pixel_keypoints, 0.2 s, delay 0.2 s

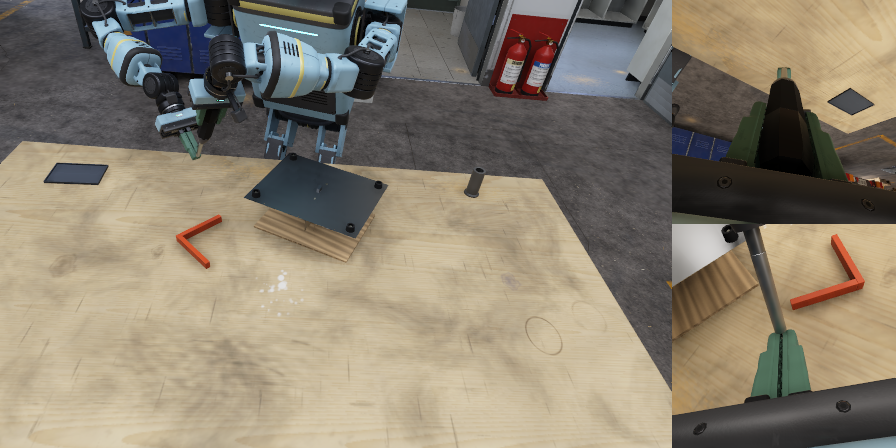R -381 -189 1226, 45 89 -1, -76 37 -54, 1. L -300 -249 1071, -41 37 83, -85 18 -50, 33. Base. Camera 837, 10 -75 -65

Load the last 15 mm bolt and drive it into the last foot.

R340336501366392504353398497 L383294499369342507377341492
